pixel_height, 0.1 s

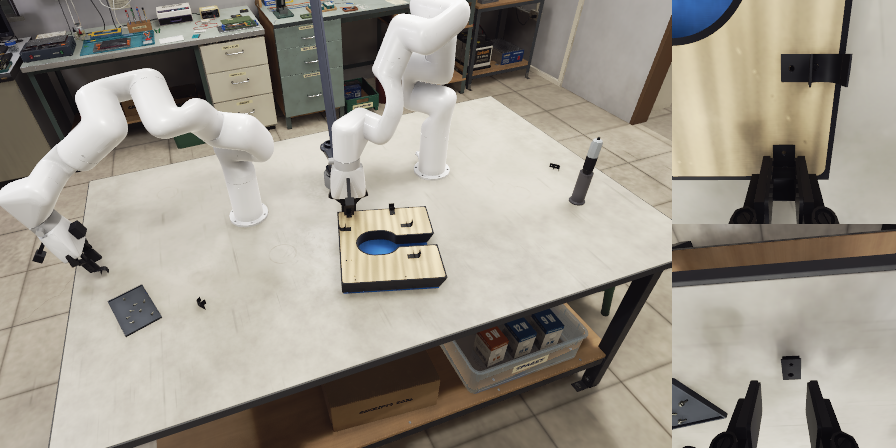R -737 861 922, 32 94 8, -25 0 97, 34. L -9 856 1109, -1 100 0, -100 -1 -4, 16. Camera 923, -4 64 77, 100 6 0

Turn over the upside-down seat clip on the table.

R090260057500497500500 L348206064500500500493
